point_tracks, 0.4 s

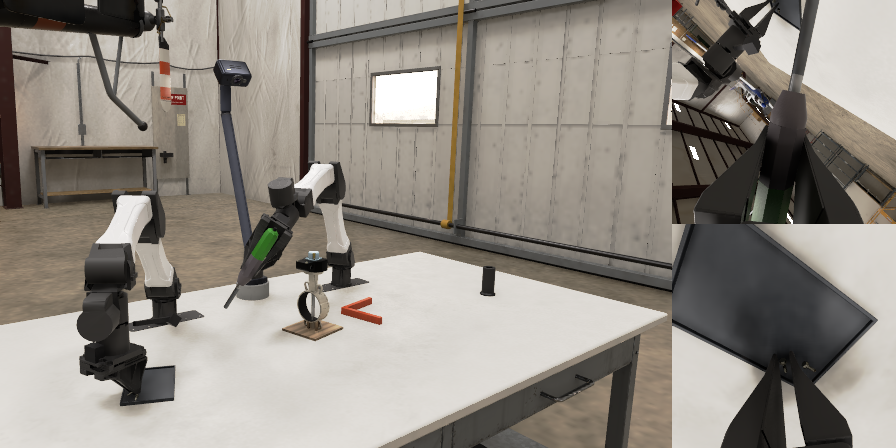R -386 313 1059, -2 99 16, 87 10 -48, 12. L -192 99 1229, -28 50 -82, 84 54 5, 30. Camera 511, 2 -99 -17
0: (131.2, 326.2, 1.039)
1: (128.0, 384.0, 1.066)
2: (139.5, 388.0, 1.051)
10: (269.2, 239.4, 1.328)
11: (258.6, 273.7, 1.231)
12: (239.5, 261.5, 1.228)

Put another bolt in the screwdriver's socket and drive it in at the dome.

0: (130.6, 326.5, 1.038)
1: (127.2, 384.6, 1.065)
2: (138.6, 388.5, 1.049)
10: (269.2, 239.5, 1.328)
11: (256.7, 272.5, 1.230)
12: (241.4, 262.7, 1.229)
